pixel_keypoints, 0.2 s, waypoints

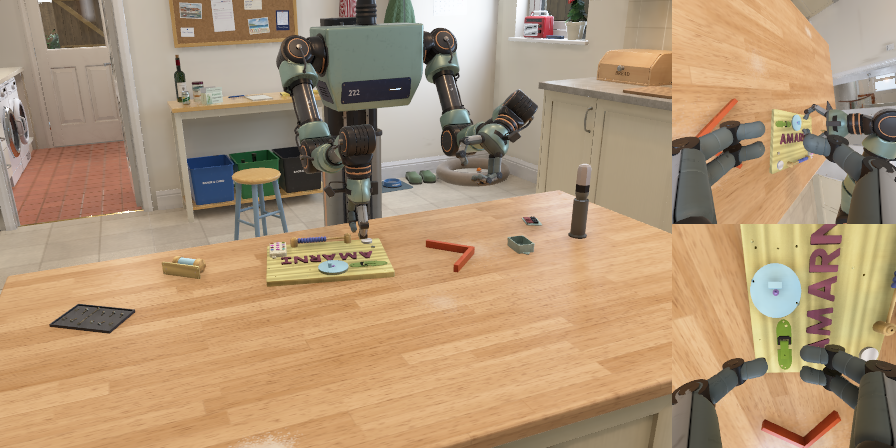R 59 27 1458, 4 94 34, -13 -33 93, 31, tips 0 -25 129, 12 23 131, -12 23 130. L 326 -126 1461, -61 74 -29, -68 -68 -29, 37, tips 0 28 130, 12 -26 131, -12 -26 131. Base. Camera 617, -4 -94 -34

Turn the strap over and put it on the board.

R521450502525527500521514505i500500500m500500500 L657371500623408499639436501t500500500i500500500m500500500 B500500500
